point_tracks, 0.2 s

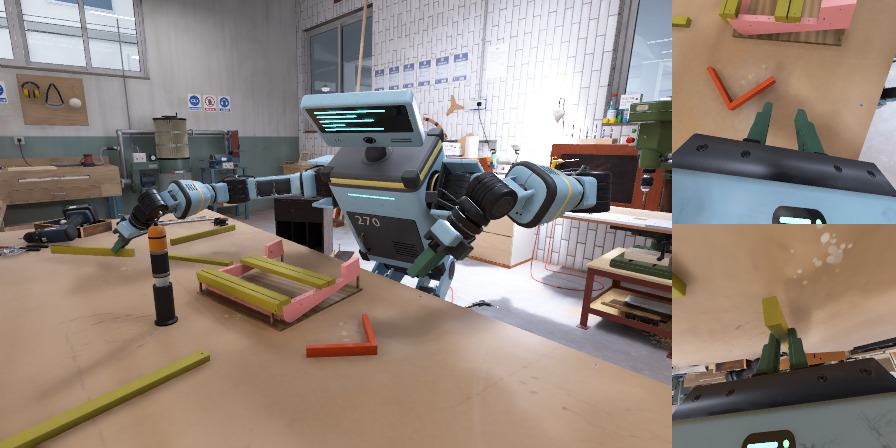R -711 79 1245, -68 67 28, -18 22 -96, 12. L 172 98 795, -58 73 37, 61 9 79, 33. Base. Camera 1153, 0 -98 -22
0: (137.0, 222.4, 1.211)
1: (120.7, 245.8, 1.260)
2: (113.5, 248.5, 1.229)
10: (457.4, 228.4, 0.751)
11: (422.8, 269.9, 0.816)
12: (411.6, 270.1, 0.774)
base: (0.000, 0.000, 0.000)

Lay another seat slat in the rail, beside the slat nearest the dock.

0: (139.2, 207.7, 1.204)
1: (121.2, 233.1, 1.245)
2: (116.6, 234.6, 1.224)
10: (457.6, 228.3, 0.751)
11: (422.9, 269.8, 0.816)
12: (411.7, 270.0, 0.774)
